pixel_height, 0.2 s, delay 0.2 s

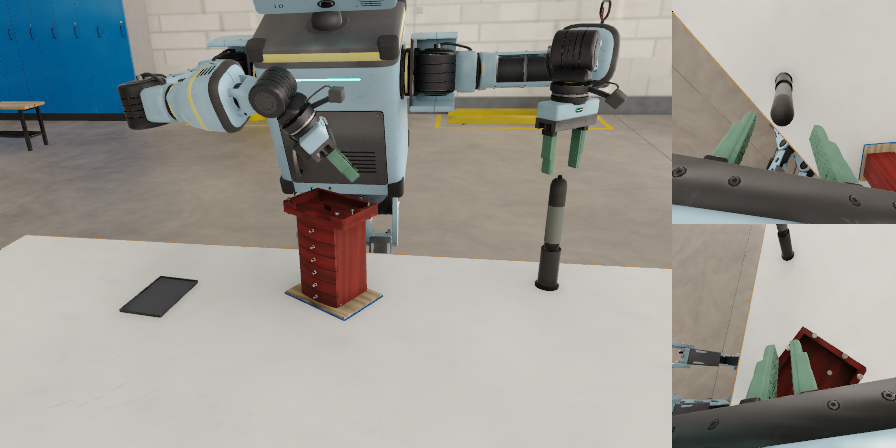R 16 312 1002, 64 76 10, 10 4 -99, 15. L 418 313 1008, 0 100 0, -88 0 -48, 62. Base. Camera 575, -1 38 92, 100 4 0

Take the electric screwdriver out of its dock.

R346174263 L559165262 B488503500
